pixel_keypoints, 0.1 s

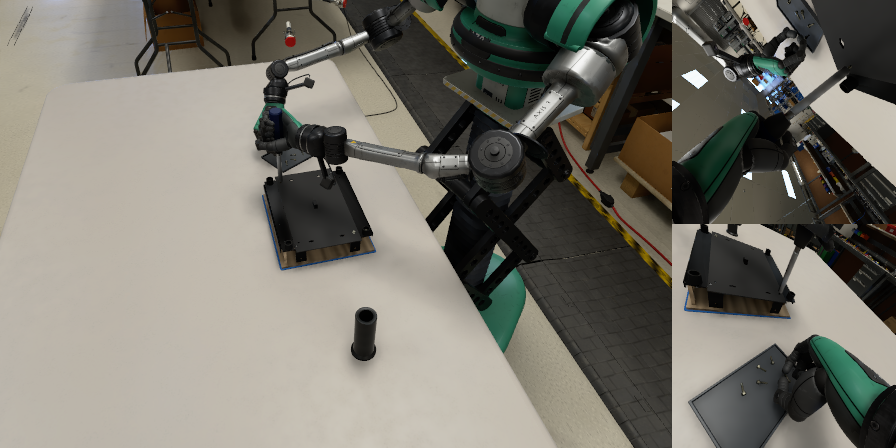R -151 -197 1386, 17 78 60, -37 62 -70, 0, tips 18 36 106, 18 58 108, 6 43 74, -10 41 66, -21 39 60. L -197 -196 1133, -100 9 2, 4 59 -81, 0, tips 35 -64 103, 20 -38 67, 5 -37 67, -9 -33 63, -22 -31 60. Base. Camera 819, 1 -73 -68

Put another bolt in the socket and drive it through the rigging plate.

R435335500447391500444396500t500500500i500500500m500500500r500500500l500500500 L466368505414378504415372504t500499499i501493491m500491491r499489491l499490487 B500500500
